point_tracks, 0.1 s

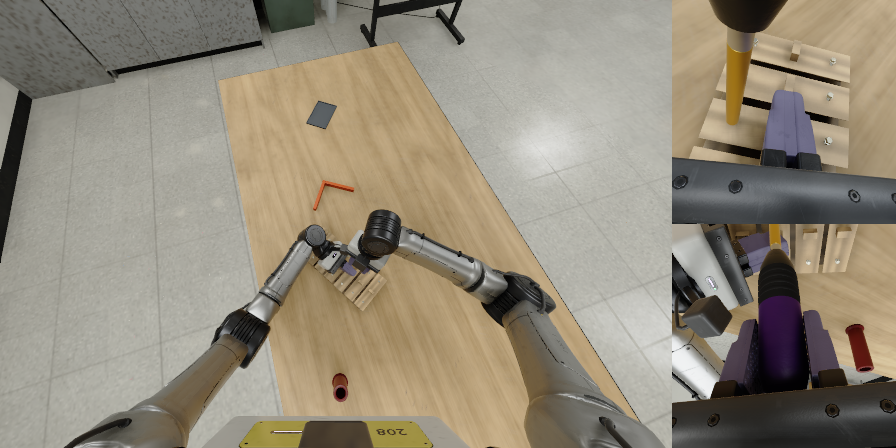R 66 104 647, -17 50 85, 83 54 -15, 31. L 49 157 789, 73 65 20, -59 75 -29, 0. Base. Head 0 69. Camera 1615, 0 -37 -93
0: (373.0, 242.4, 0.545)
1: (351.5, 256.2, 0.651)
2: (367.6, 267.0, 0.643)
10: (322.9, 247.6, 0.765)
11: (348.1, 273.0, 0.786)
12: (351.6, 268.1, 0.792)
base: (0.000, 0.000, 0.000)
head: (0.000, 1.196)

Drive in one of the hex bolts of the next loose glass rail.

0: (373.2, 242.7, 0.548)
1: (356.6, 259.5, 0.651)
2: (362.9, 263.8, 0.648)
10: (322.8, 248.0, 0.766)
11: (347.9, 273.3, 0.788)
12: (351.4, 268.4, 0.794)
